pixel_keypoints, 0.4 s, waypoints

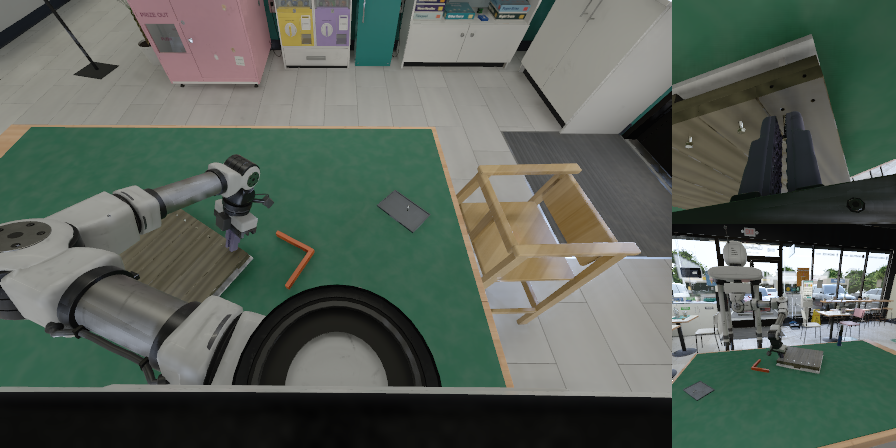R -285 57 711, -32 78 54, 76 55 -35, 6. Base. Camera 704, 0 -53 -85

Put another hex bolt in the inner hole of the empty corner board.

R402480501394528501399534507 B500500500
